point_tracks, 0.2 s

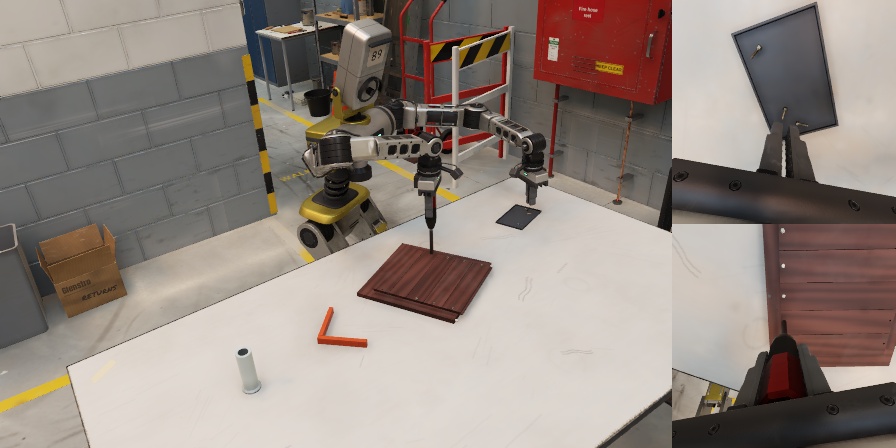R 283 -42 1673, 11 87 48, -34 49 -80, 32. L 666 -80 1912, 13 86 49, -30 -43 85, 6. Base. Camera 982, -11 -87 -49
0: (428.8, 172.4, 1.615)
1: (431.5, 205.0, 1.694)
2: (427.9, 213.2, 1.652)
10: (531.4, 167.7, 1.853)
11: (527.6, 198.2, 1.923)
12: (532.2, 201.2, 1.901)
base: (0.000, 0.000, 0.000)

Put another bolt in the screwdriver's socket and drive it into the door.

0: (428.8, 174.0, 1.617)
1: (430.4, 208.9, 1.683)
2: (429.1, 212.0, 1.667)
10: (531.5, 167.7, 1.853)
11: (527.5, 198.1, 1.924)
12: (532.5, 201.4, 1.900)
